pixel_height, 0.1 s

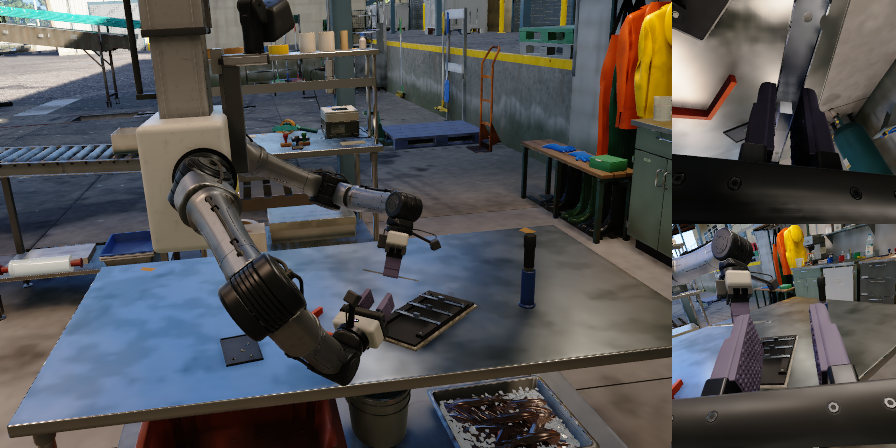R 60 555 1192, 53 -34 78, 83 -1 -56, 39. L 110 622 1502, -24 91 -35, -7 -37 -93, 15. Base. Camera 819, -2 31 95, 100 5 0

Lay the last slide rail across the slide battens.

R377300263 L392277179506514490485
